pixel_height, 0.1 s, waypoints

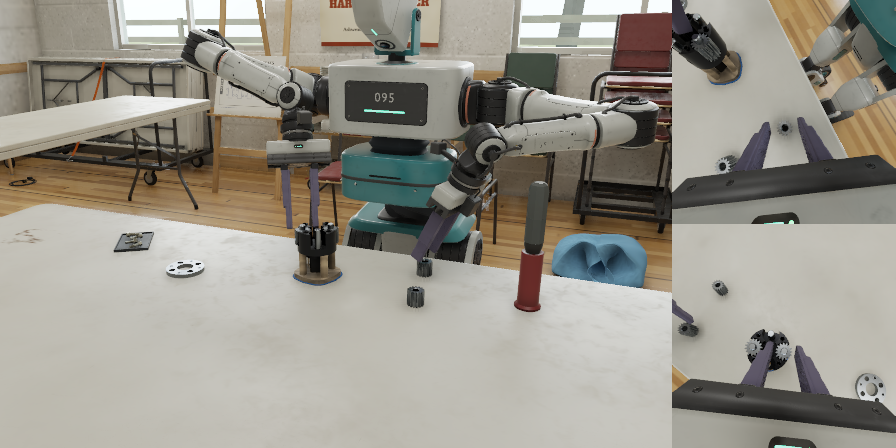R -73 397 1156, 5 90 -43, -99 0 -11, 40. L 179 458 1153, -35 90 26, 62 1 78, 50. Base. Camera 515, 0 33 94, 100 1 0

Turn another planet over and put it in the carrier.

R301215132500500501500 L425255043500499500500 B500500500
